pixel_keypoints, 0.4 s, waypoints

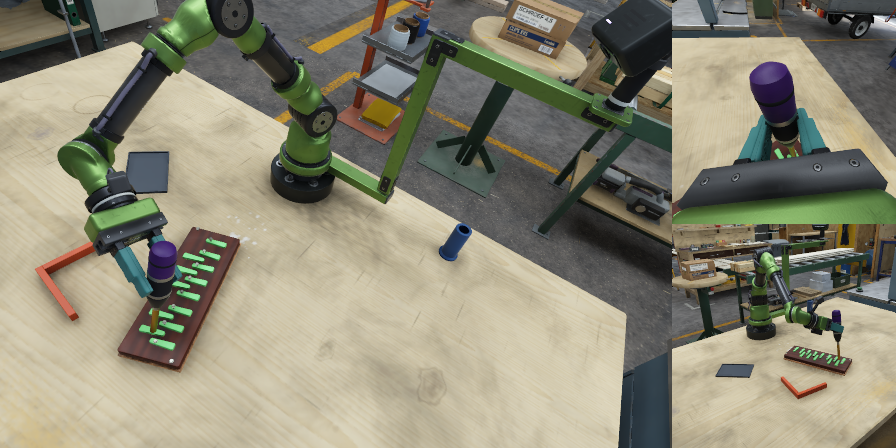R -267 85 569, 52 86 -3, -59 33 -74, 37. Camera 1460, 18 -64 -74

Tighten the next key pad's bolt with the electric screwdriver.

R263485474315579454302589506
